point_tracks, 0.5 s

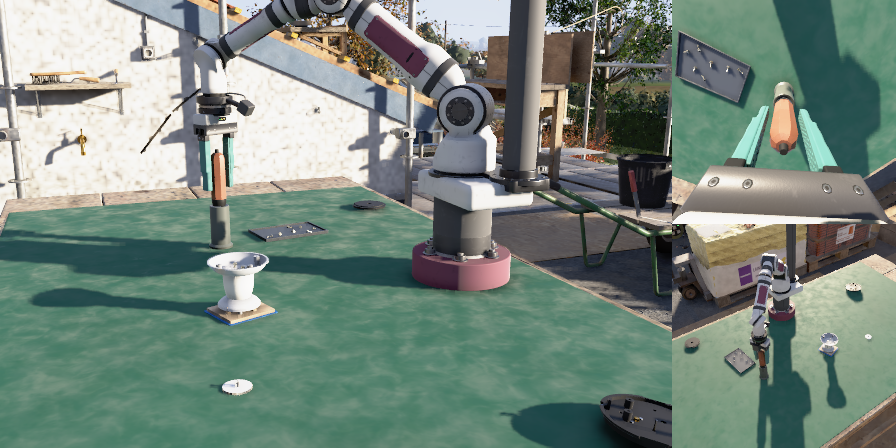R -235 -83 1411, 0 97 24, -63 19 -75, 44. Camera 391, -1 -97 -24
0: (214.6, 121.3, 1.382)
1: (229.2, 179.4, 1.435)
2: (204.8, 184.1, 1.387)

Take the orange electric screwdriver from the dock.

0: (214.9, 128.0, 1.385)
1: (229.3, 185.8, 1.438)
2: (205.0, 190.6, 1.390)
